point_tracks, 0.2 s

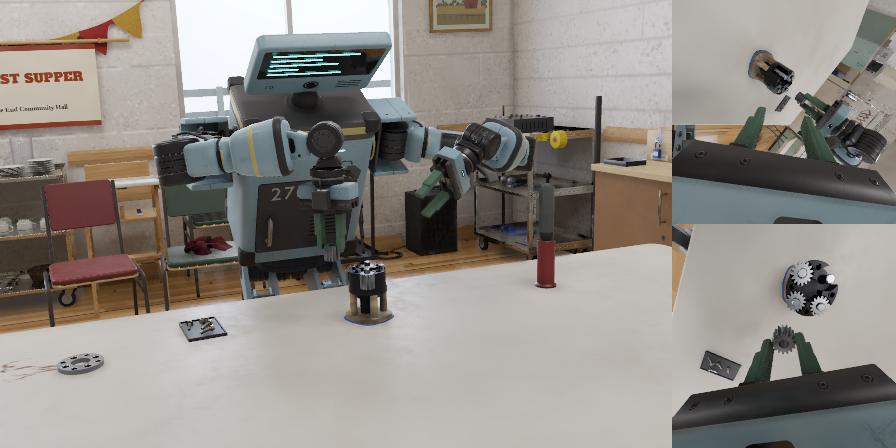R -10 38 1422, 5 98 20, 91 4 -42, 31. L 193 -47 1533, -65 67 -35, -32 -66 -68, 50. Base. Camera 1247, -5 -98 -20
0: (327.0, 183.0, 1.398)
1: (318.7, 241.3, 1.433)
2: (341.8, 242.6, 1.411)
10: (456.9, 165.5, 1.574)
11: (420.2, 190.0, 1.509)
12: (427.8, 212.0, 1.557)
base: (0.000, 0.000, 0.000)

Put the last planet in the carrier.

0: (344.6, 174.2, 1.401)
1: (342.6, 233.0, 1.429)
2: (352.1, 233.1, 1.423)
10: (455.4, 160.2, 1.575)
11: (424.2, 191.2, 1.509)
12: (433.5, 210.8, 1.560)
